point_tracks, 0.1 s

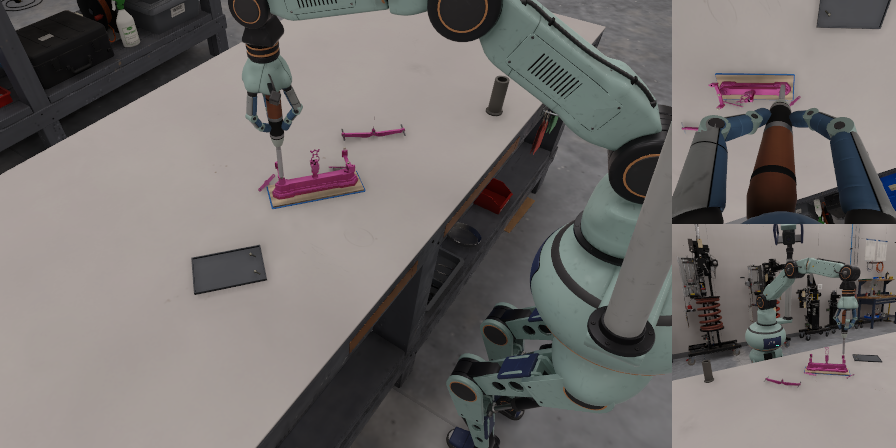R -129 -207 1031, 2 67 74, -97 -17 18, 22, tips 0 -25 145, 15 7 144, -15 7 144. Base. Camera 836, -1 -69 -73
0: (264.8, 68.8, 0.942)
1: (281.8, 123.0, 1.027)
2: (262.1, 120.1, 1.035)
3: (0.000, -0.025, 0.145)
4: (0.015, 0.007, 0.144)
5: (-0.015, 0.007, 0.144)
base: (0.000, 0.000, 0.000)

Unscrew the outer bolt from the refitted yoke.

0: (265.1, 67.6, 0.945)
1: (277.5, 123.1, 1.027)
2: (267.7, 118.2, 1.039)
3: (-0.002, 0.005, 0.129)
4: (-0.002, -0.006, 0.132)
5: (0.012, -0.018, 0.117)
